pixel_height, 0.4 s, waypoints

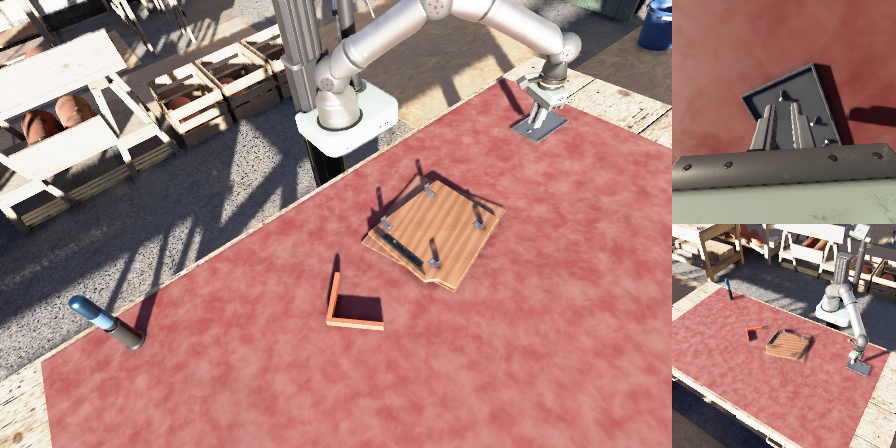R 504 768 951, -7 100 -2, -26 0 97, 15. Base. Camera 808, -11 77 62, 99 15 0

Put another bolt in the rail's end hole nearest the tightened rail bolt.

R532127017500502500496 B500500500
